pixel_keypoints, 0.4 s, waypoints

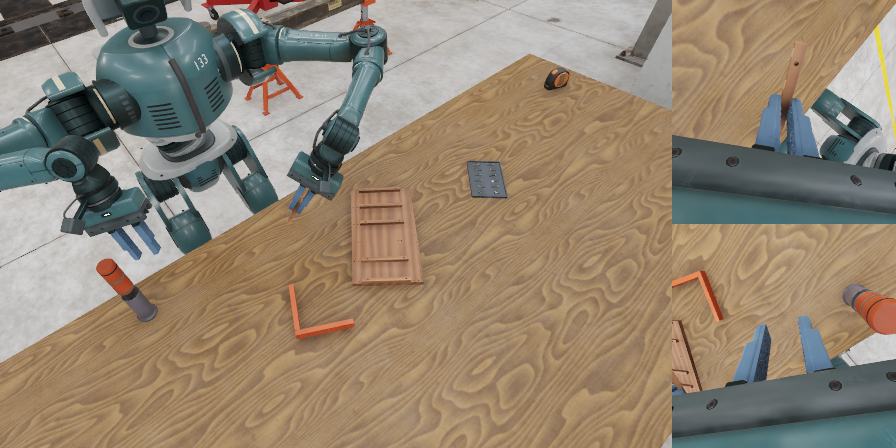R -371 50 788, 29 75 59, -95 29 10, 30. L -90 -42 939, -48 65 59, -86 -48 -17, 8. Base. Camera 851, -7 -64 -76

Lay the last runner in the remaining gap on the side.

R268466494316537494292545492 L503424511483477527490485516
